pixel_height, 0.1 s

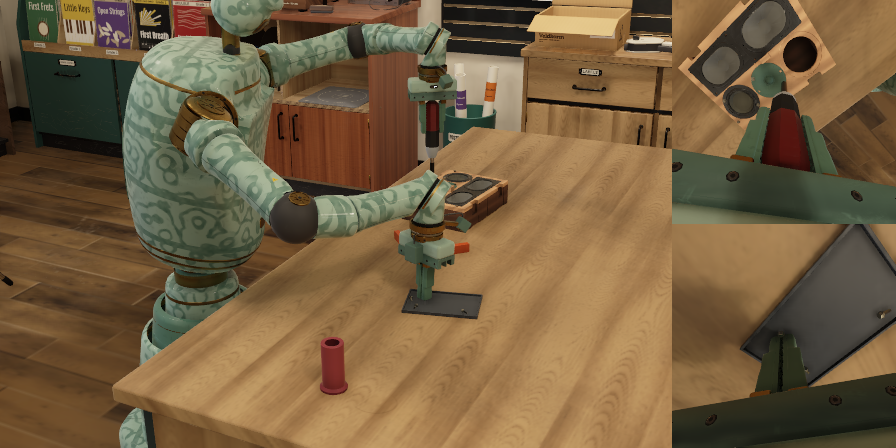R 149 839 1689, -4 100 -4, 64 0 -76, 2. L 211 643 2187, 0 100 1, -100 1 -6, 31. Base. Camera 855, -1 38 93, 100 3 0

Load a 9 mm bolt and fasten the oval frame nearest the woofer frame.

R424281038501500499498 L431128207500500500487
